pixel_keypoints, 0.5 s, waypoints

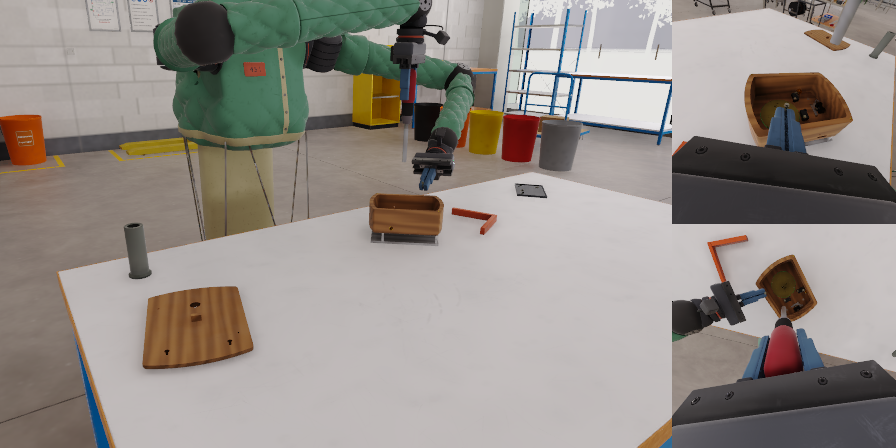R 178 -323 1216, -1 94 35, -44 31 -84, 35. L 241 -106 1335, -38 68 -63, -89 -10 44, 2. Camera 477, 1 -94 -34

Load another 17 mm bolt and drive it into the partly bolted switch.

R584222488582299476579300500 L596403490583434479587434481
